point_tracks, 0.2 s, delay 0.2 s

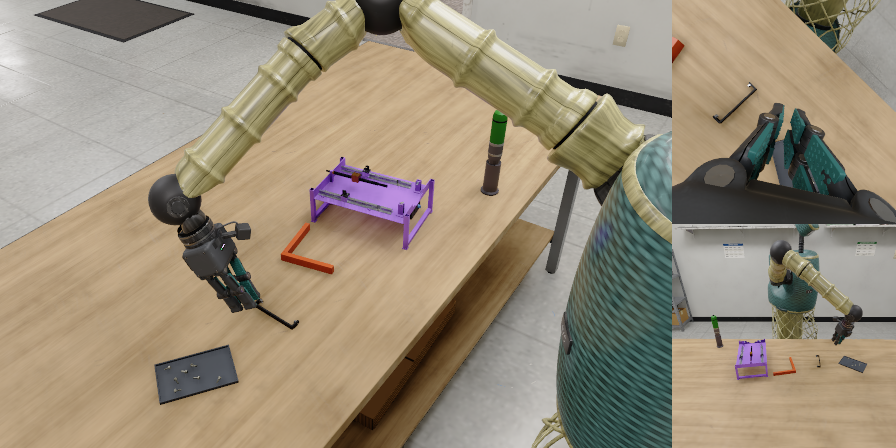R -174 138 1148, 42 77 47, -19 58 -79, 12. Base. Camera 946, -3 -79 -61
0: (208.1, 248.3, 1.091)
1: (244.2, 291.1, 1.161)
2: (238.8, 302.9, 1.135)
base: (0.000, 0.000, 0.000)

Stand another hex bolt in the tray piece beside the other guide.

0: (186.5, 290.9, 1.087)
1: (220.9, 330.1, 1.163)
2: (215.4, 344.2, 1.134)
